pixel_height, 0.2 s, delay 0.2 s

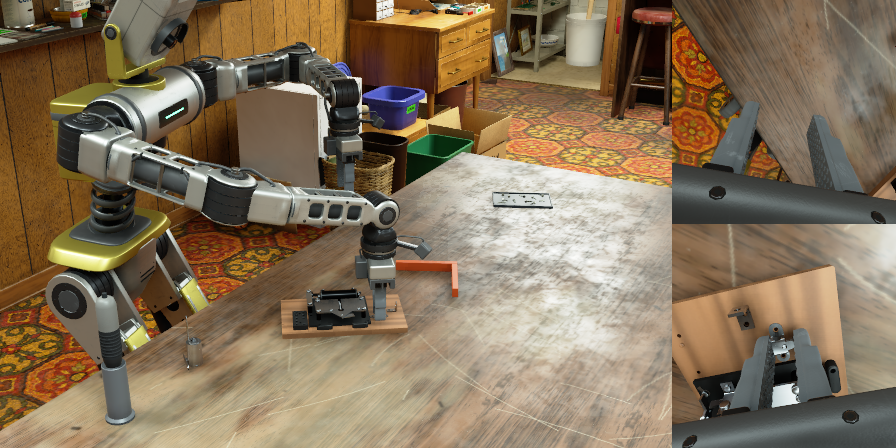R 67 828 1558, 0 100 0, 8 0 -100, 17. L 8 699 1916, 0 100 0, 29 0 -96, 41. Base. Camera 853, -1 38 92, 100 2 0

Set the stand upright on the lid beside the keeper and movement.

R378310024500500500515 L345184154 B500500500
